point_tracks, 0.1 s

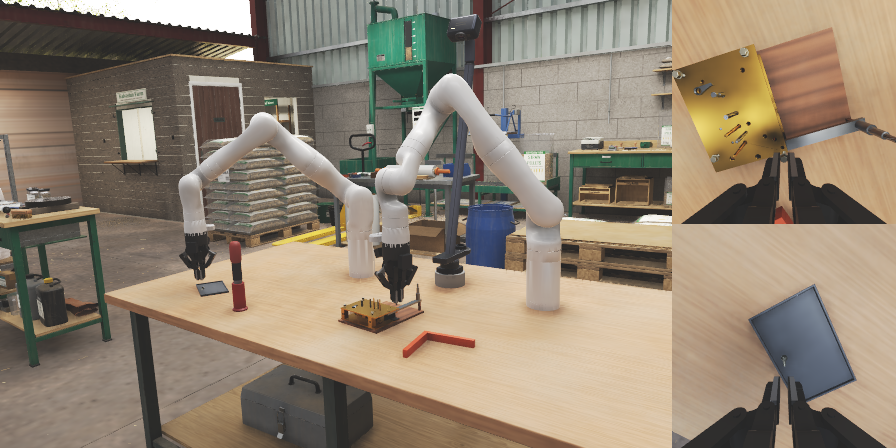R -476 170 1851, 5 98 18, 99 -3 -12, 8. L 168 190 1458, 4 98 20, 89 -13 44, 8. Camera 1297, -5 -98 -18
0: (195.4, 238.2, 1.829)
1: (194.8, 271.9, 1.852)
2: (202.6, 271.7, 1.849)
10: (395.0, 249.8, 1.434)
11: (400.2, 291.2, 1.464)
12: (391.6, 293.1, 1.451)

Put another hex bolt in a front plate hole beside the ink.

0: (195.4, 238.2, 1.829)
1: (194.7, 271.8, 1.853)
2: (202.7, 271.7, 1.849)
10: (394.5, 251.5, 1.434)
11: (398.5, 293.1, 1.462)
12: (392.4, 294.5, 1.453)
